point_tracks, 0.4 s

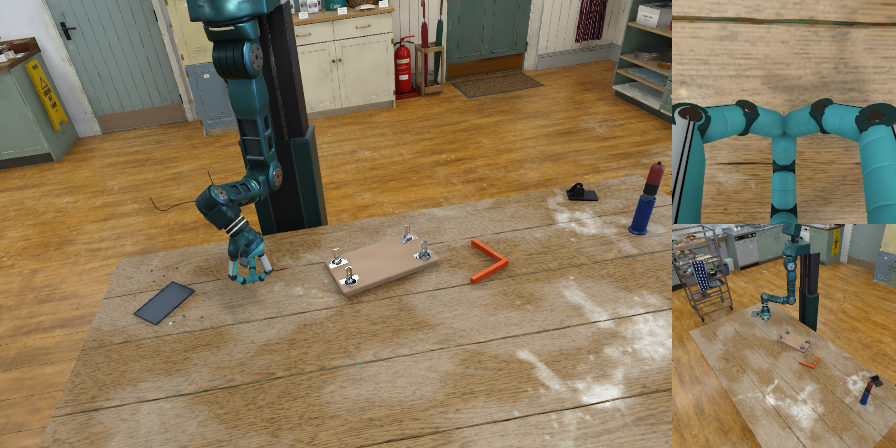R -220 151 1218, 8 86 50, -93 -12 35, 0, tips 0 -8 136, 7 4 137, -7 4 136. Base. Camera 870, -11 -82 -56
0: (244.4, 241.7, 1.158)
1: (255.9, 280.0, 1.214)
2: (249.3, 278.8, 1.221)
3: (0.000, -0.008, 0.136)
4: (0.007, 0.004, 0.137)
5: (-0.007, 0.004, 0.136)
base: (0.000, 0.000, 0.000)

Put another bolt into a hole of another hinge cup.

0: (271.4, 233.9, 1.163)
1: (282.3, 272.5, 1.218)
2: (275.0, 272.6, 1.221)
3: (0.000, -0.006, 0.134)
4: (0.005, 0.003, 0.135)
5: (-0.005, 0.003, 0.134)
